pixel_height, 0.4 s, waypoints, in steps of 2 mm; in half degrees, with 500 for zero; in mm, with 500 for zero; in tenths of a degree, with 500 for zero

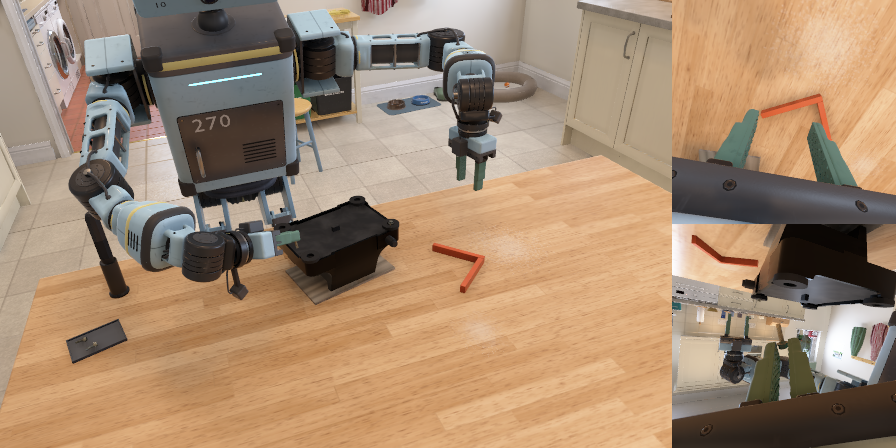R -136 583 892, 65 31 70, -76 35 55, 11. L 272 598 1111, 1 100 0, 46 0 -89, 51. Base. Camera 1550, -4 53 85, 100 7 0

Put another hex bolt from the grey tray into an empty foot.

R304239469540511520489 L469179476499500500500 B500500500
